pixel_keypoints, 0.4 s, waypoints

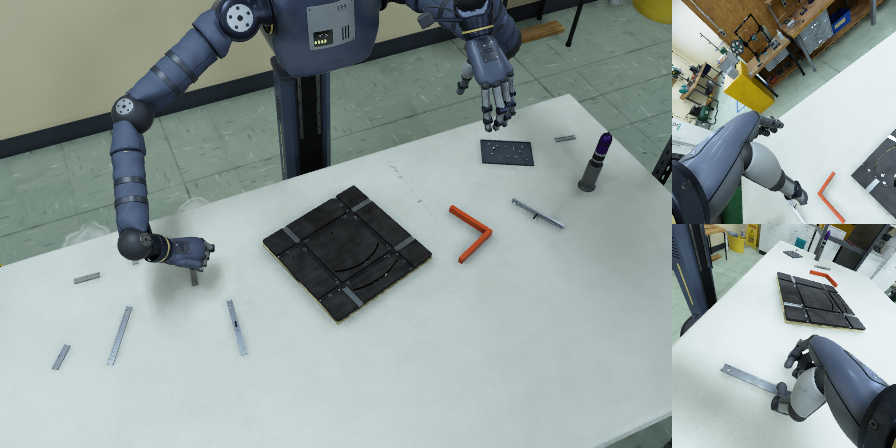R -353 84 1657, -7 38 92, 97 -18 15, 13, tips 17 27 107, 18 67 107, 7 44 74, -10 40 66, -22 39 60. L 276 -231 1321, 0 64 77, -40 -70 59, 96, tips 15 12 123, 21 -106 124, 4 -106 125, -13 -107 122, -28 -104 102. Base. Camera 1369, 0 -64 -77

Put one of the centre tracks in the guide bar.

R351530505349557504365552505t500499500i500500500m499500500r500500500l500500500 L648249500
